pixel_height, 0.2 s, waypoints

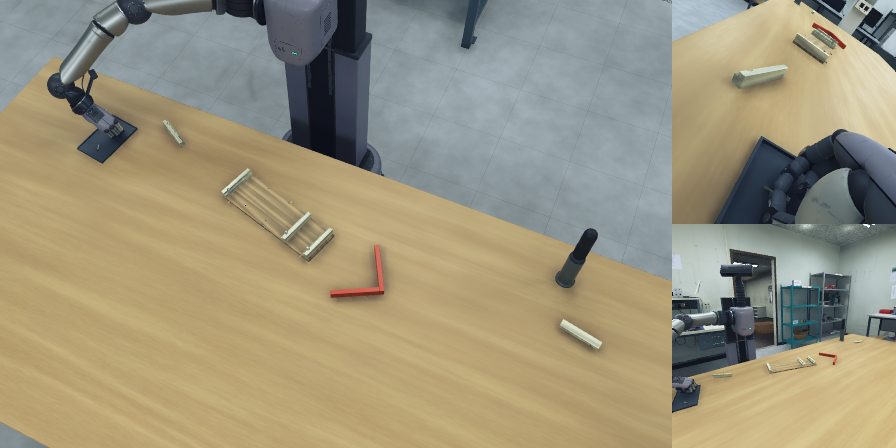R -638 1551 1294, 20 96 21, 74 0 -67, 0, tips 15 32 90, 16 43 91, 6 37 61, -8 34 54. Base. Camera 1552, -1 85 53, 100 1 0

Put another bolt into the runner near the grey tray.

R118129000t500501500i501499499m500500499r500500499 B500500500
